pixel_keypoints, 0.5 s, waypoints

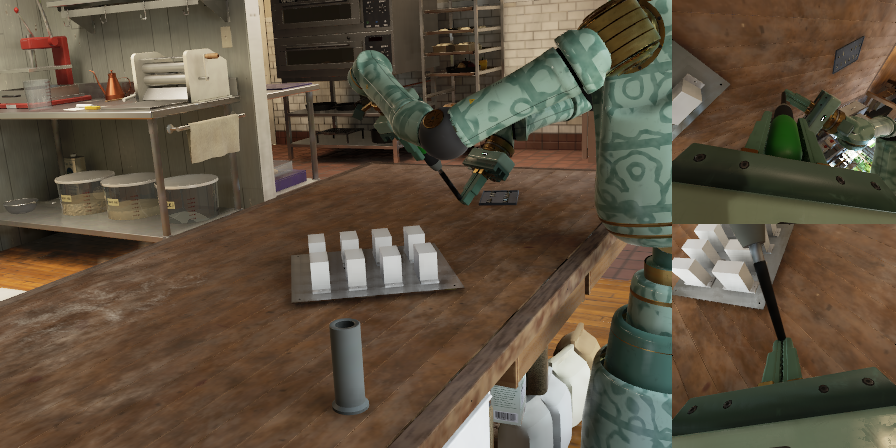R 291 -58 1730, -56 82 -13, -47 -19 86, 2. L 187 -163 1651, 57 68 47, 52 -74 43, 34. Base. Camera 476, -7 -97 -25

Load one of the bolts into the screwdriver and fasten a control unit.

R656395499629460501625458498 L555319499586377495582388503 B500500500
